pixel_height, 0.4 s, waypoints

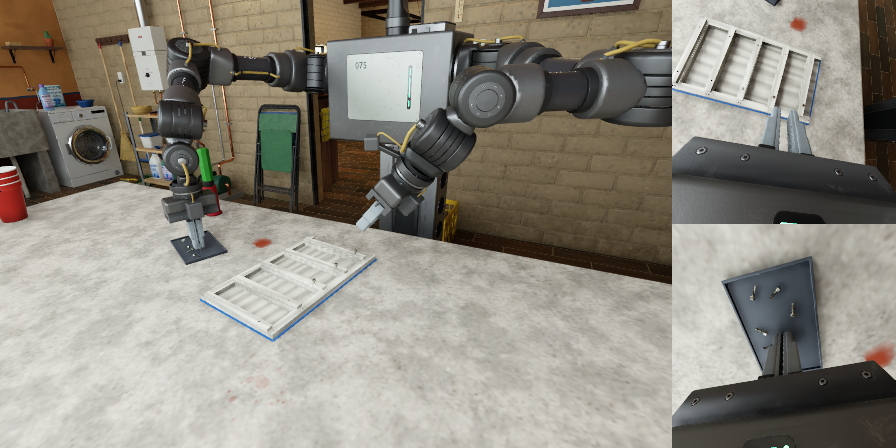R -345 371 770, 0 100 0, 81 0 58, 2. L 48 265 618, -53 77 35, 56 0 83, 11. Base. Camera 388, -1 40 92, 100 3 0

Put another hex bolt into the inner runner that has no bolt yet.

R226228053470483462499 L310210123511500517500 B500500500
